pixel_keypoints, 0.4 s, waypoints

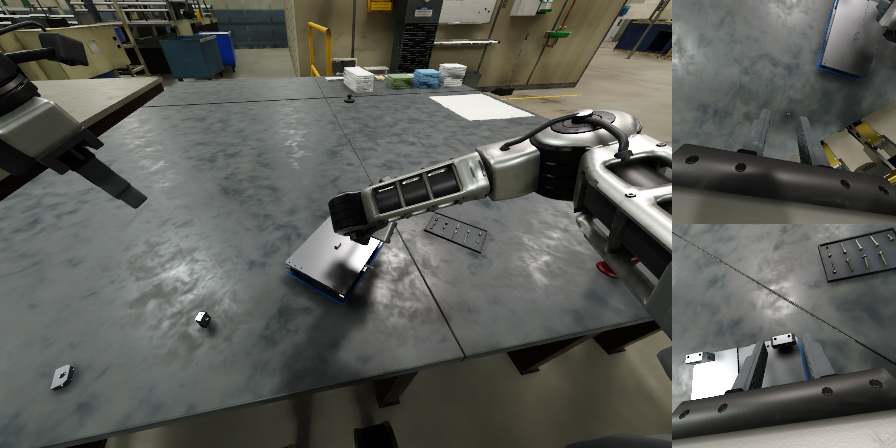R 100 10 575, 37 13 92, 85 35 -39, 44. L -283 -42 312, 17 54 82, 86 32 -39, 34. Base. Head -10 42. Camera 457, 0 -74 -67

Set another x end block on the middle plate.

R529459395532479414557494402 L255445718333553602308543587 B500500500
